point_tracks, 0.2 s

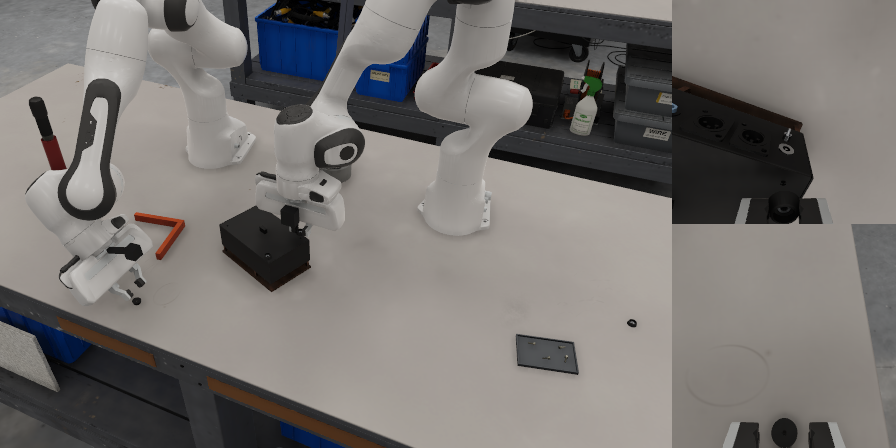R -429 134 1253, 58 76 28, -40 57 -71, 28. L -79 10 1305, 0 78 62, 91 26 -33, 17. Camera 1697, 1 -78 -63
0: (92.4, 243.6, 1.220)
1: (139.4, 279.1, 1.270)
2: (124.5, 293.9, 1.236)
10: (297.1, 182.6, 1.230)
11: (306.7, 229.7, 1.299)
12: (291.8, 225.3, 1.311)

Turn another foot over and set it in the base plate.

0: (92.8, 244.3, 1.221)
1: (139.6, 279.8, 1.272)
2: (124.7, 294.6, 1.237)
10: (297.1, 182.6, 1.230)
11: (303.3, 228.7, 1.302)
12: (295.2, 226.3, 1.308)
